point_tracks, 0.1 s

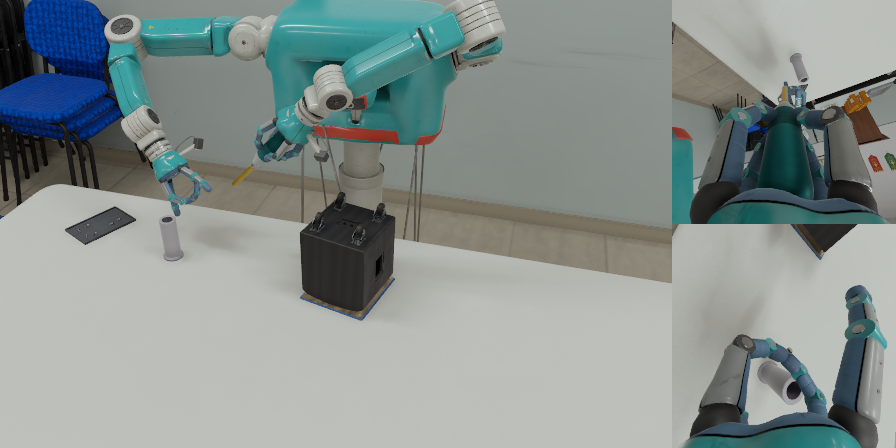R -335 -52 1549, 54 84 6, -60 44 -67, 0, tips 0 -4 111, 81 0 119, 0 5 111, -84 0 118. L -141 -156 1409, -63 50 59, -3 75 -66, 26, tips 0 20 122, 20 0 122, 0 -20 122, -21 0 122. Base. Camera 1693, -1 -84 -55
0: (163.1, 157.6, 1.542)
1: (195.0, 199.2, 1.556)
2: (188.6, 202.7, 1.543)
3: (0.000, -0.004, 0.111)
4: (0.081, 0.000, 0.119)
5: (0.000, 0.005, 0.111)
6: (-0.084, 0.000, 0.118)
10: (302.7, 116.2, 1.338)
11: (267.5, 157.1, 1.394)
12: (269.5, 142.4, 1.424)
13: (0.000, 0.020, 0.122)
14: (0.020, 0.000, 0.122)
15: (0.000, -0.020, 0.122)
16: (-0.021, 0.000, 0.122)
base: (0.000, 0.000, 0.000)

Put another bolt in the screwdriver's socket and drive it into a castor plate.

0: (169.1, 161.9, 1.545)
1: (201.8, 202.6, 1.556)
2: (195.5, 206.1, 1.542)
3: (0.000, -0.001, 0.109)
4: (0.084, 0.000, 0.117)
5: (0.000, 0.000, 0.107)
6: (-0.084, 0.000, 0.117)
10: (288.8, 127.8, 1.364)
11: (252.2, 162.7, 1.423)
12: (254.3, 152.9, 1.444)
13: (0.000, -0.010, 0.101)
14: (-0.021, 0.005, 0.086)
15: (0.001, 0.018, 0.092)
16: (0.020, 0.005, 0.087)
